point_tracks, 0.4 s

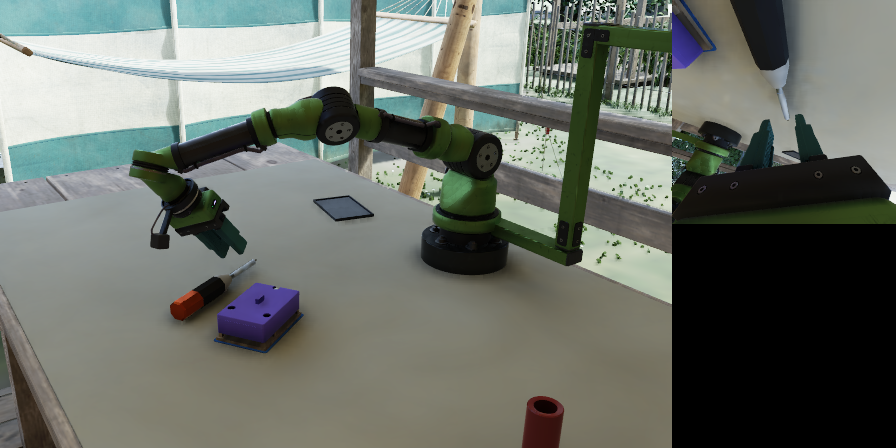R -192 41 1259, 51 62 60, -83 18 52, 32. Camera 548, 1 -94 -35
0: (187.7, 203.9, 1.187)
1: (240.6, 243.3, 1.245)
2: (218.9, 248.1, 1.272)

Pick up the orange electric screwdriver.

0: (181.9, 216.4, 1.106)
1: (228.1, 265.2, 1.176)
2: (194.8, 259.7, 1.206)
